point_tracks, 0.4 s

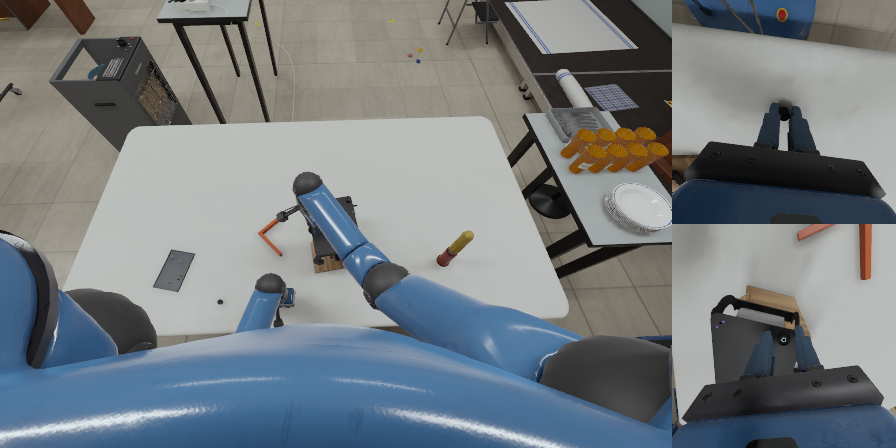R -70 8 893, 1 46 89, -58 -72 38, 30. L -178 271 938, 0 45 89, -100 -3 1, 17. Base. Camera 977, 0 -46 -89
0: (310.4, 206.5, 0.787)
1: (317.8, 231.1, 0.884)
2: (309.3, 219.9, 0.903)
10: (276.6, 294.5, 0.831)
11: (277.8, 302.0, 0.938)
12: (288.5, 302.3, 0.938)
base: (0.000, 0.000, 0.000)

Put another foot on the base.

0: (310.9, 204.4, 0.777)
1: (317.1, 229.9, 0.873)
2: (308.8, 219.1, 0.891)
10: (275.1, 292.2, 0.820)
11: (280.0, 300.1, 0.928)
12: (285.8, 300.4, 0.927)
